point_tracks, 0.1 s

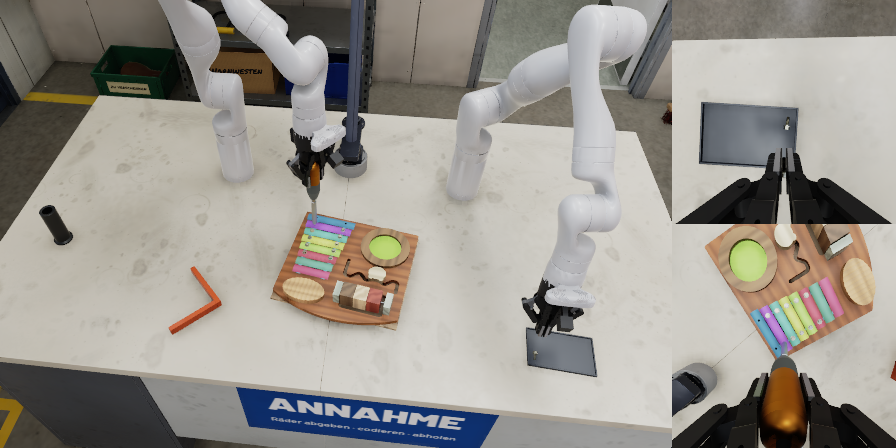R -56 -119 1291, 2 66 75, -72 52 -45, 34. L 455 223 1168, -2 79 62, -99 -10 9, 4. Camera 1103, 0 -66 -75
0: (309.4, 134.6, 1.201)
1: (320.2, 168.5, 1.303)
2: (303.5, 179.3, 1.279)
10: (558.7, 286.1, 1.094)
11: (537.7, 324.7, 1.169)
12: (548.9, 326.0, 1.167)

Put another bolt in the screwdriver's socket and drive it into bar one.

0: (309.4, 135.3, 1.203)
1: (315.0, 172.4, 1.297)
2: (308.9, 176.4, 1.288)
10: (558.0, 285.2, 1.096)
11: (537.8, 324.0, 1.170)
12: (547.5, 325.1, 1.169)
